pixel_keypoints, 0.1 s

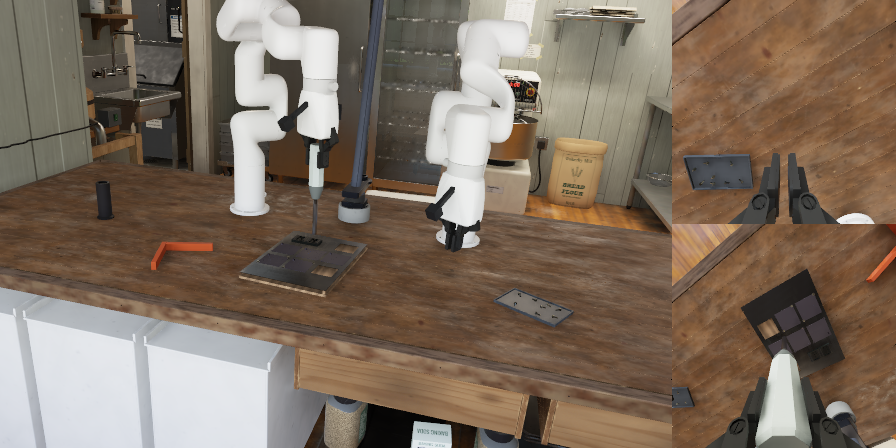R -44 -160 1323, -5 94 34, -66 -29 70, 34. L 262 34 1253, -7 93 35, -69 -30 66, 8. Camera 604, 5 -94 -35

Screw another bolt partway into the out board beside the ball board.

R482319500483397509477395491 L643449489628522494644528497
